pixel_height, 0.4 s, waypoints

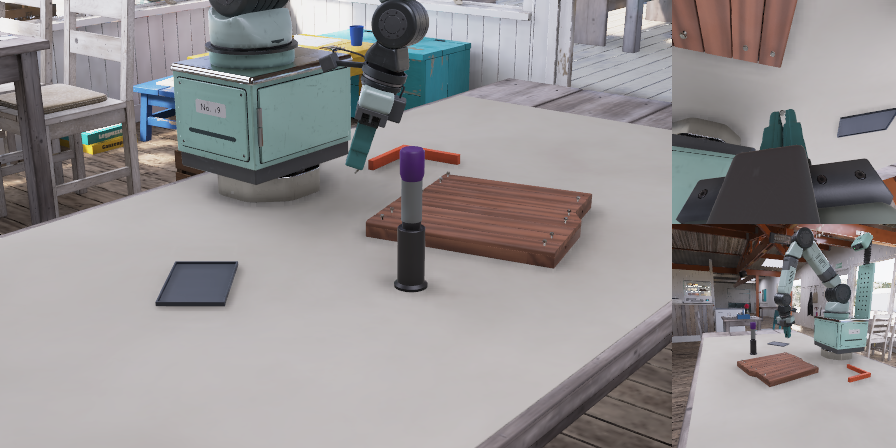R 25 454 1535, -31 95 2, -6 0 -100, 6. Camera 583, -1 34 94, 100 1 0

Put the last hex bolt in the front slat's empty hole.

R446157118497510463494
